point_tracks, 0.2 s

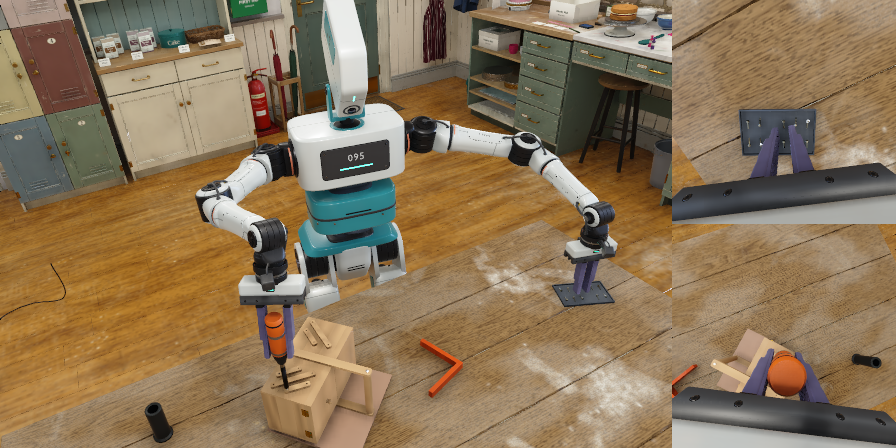R -120 268 1102, 6 95 30, -99 3 10, 37. L 730 190 1549, 8 84 54, -98 16 -10, 18. Base. Camera 1854, -8 -83 -55
0: (272.9, 298.2, 1.066)
1: (291.4, 349.9, 1.099)
2: (265.0, 350.0, 1.105)
10: (588.1, 254.6, 1.483)
11: (574.6, 288.1, 1.547)
12: (586.5, 285.9, 1.551)
base: (0.000, 0.000, 0.000)

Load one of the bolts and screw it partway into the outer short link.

0: (272.2, 297.0, 1.065)
1: (282.4, 348.7, 1.100)
2: (272.9, 348.8, 1.102)
